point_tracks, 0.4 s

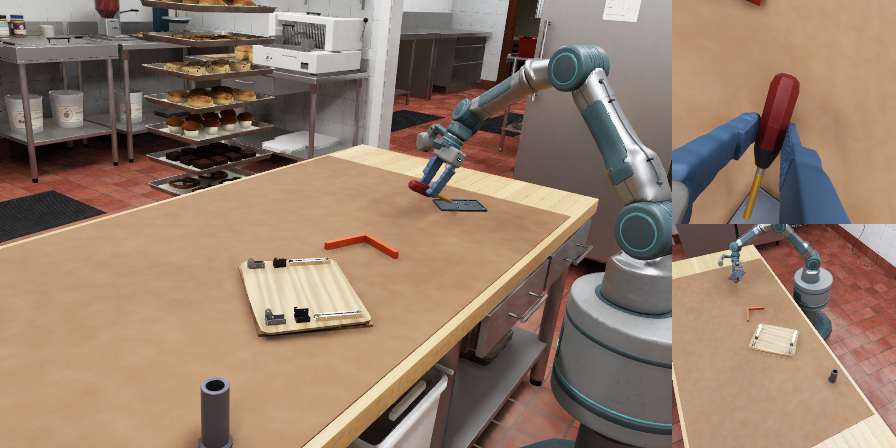R 254 -104 1783, -52 84 16, -50 -45 74, 30. Base. Camera 609, 7 -93 -36
0: (443.8, 152.7, 1.765)
1: (426.6, 191.1, 1.765)
2: (416.2, 184.1, 1.802)
base: (0.000, 0.000, 0.000)

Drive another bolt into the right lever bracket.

0: (445.7, 157.7, 1.776)
1: (425.6, 193.8, 1.788)
2: (421.4, 190.9, 1.803)
